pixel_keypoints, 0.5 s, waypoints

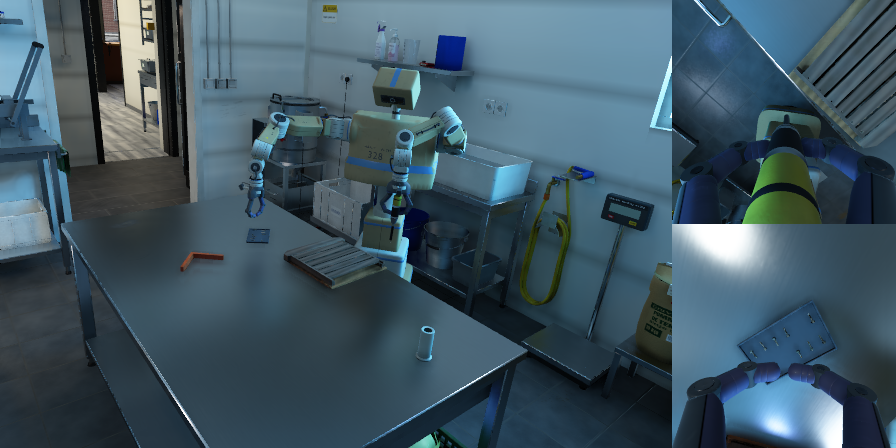R -354 -31 2183, -7 93 37, 49 -29 82, 7, tips 0 -12 130, 0 12 131. L 237 -35 1988, -7 93 37, -100 -9 3, 24, tips 0 22 130, 0 -19 130. Base. Camera 894, 7 -93 -37

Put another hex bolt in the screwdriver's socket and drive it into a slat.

R420450501418488503420488498t500500500i500500500 L561442501553484501561485501t500480488i500529479 B485489376
